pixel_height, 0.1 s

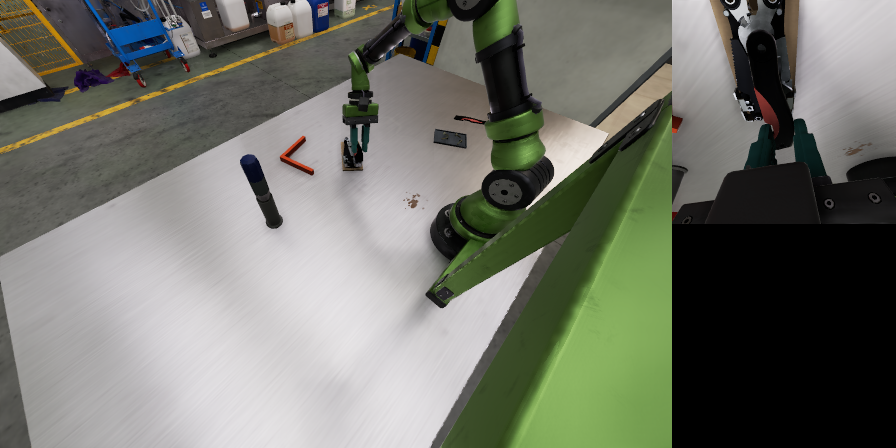R 73 465 578, 4 92 -39, 98 4 19, 23. Camera 532, 0 84 54, 100 0 0

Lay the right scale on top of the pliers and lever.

R357148051497512496495
